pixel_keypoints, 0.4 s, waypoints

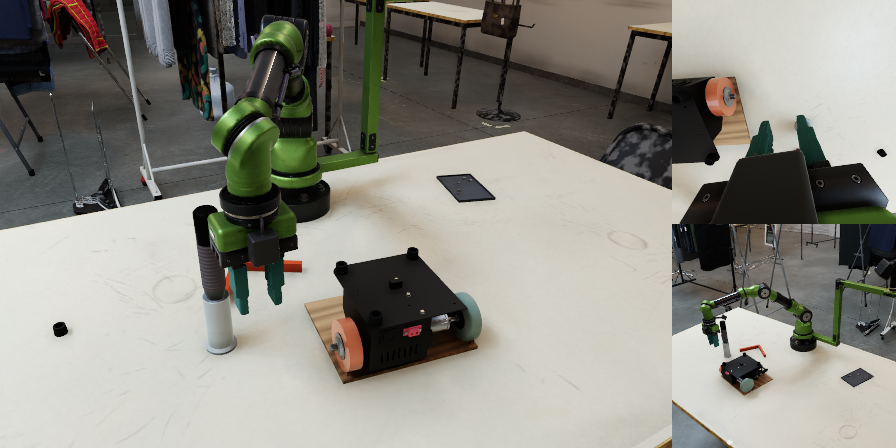R -100 93 668, -2 86 51, -89 22 -40, 34. Camera 557, 2 -87 -49

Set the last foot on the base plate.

R336495507372609501326619513
